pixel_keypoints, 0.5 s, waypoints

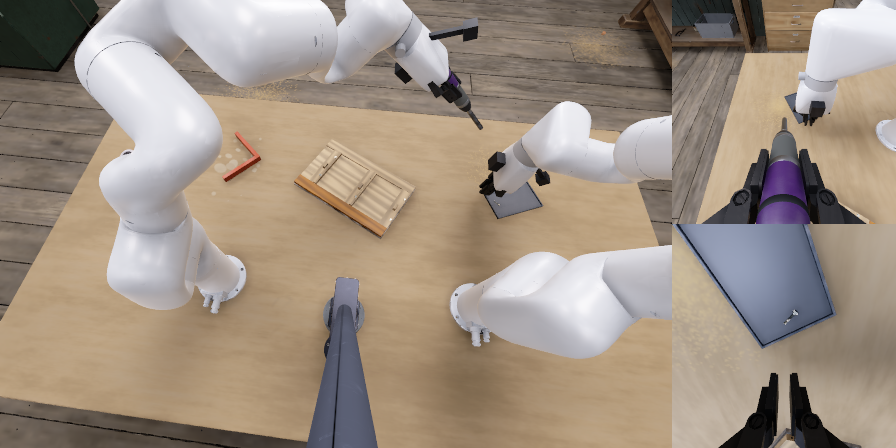R 427 -105 831, -14 39 91, -19 89 -41, 11. L 249 -302 655, 77 35 54, -12 90 -41, 29. Camera 785, 0 -41 -91

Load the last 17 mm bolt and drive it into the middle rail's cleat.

R691415498664443501658453505 L579243506613301515612291496
